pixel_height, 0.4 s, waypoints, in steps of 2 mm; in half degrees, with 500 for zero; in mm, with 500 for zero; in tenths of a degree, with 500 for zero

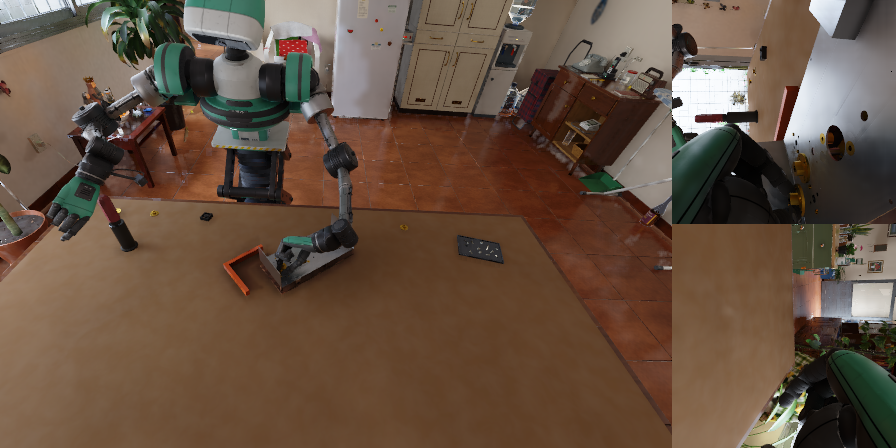R -643 583 562, -66 71 -26, 37 0 -93, 23, tips 15 21 124, 15 74 125, 7 44 74, -10 40 66, -21 39 60. L -106 703 561, -52 70 -49, 72 6 -69, 1, tips 14 -35 124, 16 -58 125, 7 -44 67, -10 -41 60, -21 -40 55. Base. Camera 1515, 5 68 74, 100 -7 0

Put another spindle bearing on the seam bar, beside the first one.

R067229466500500500499t500500500i499499500m500500500r500500500l500500501 L280263412501494501499t500496499i501506499m500500499l500500500 B500500500
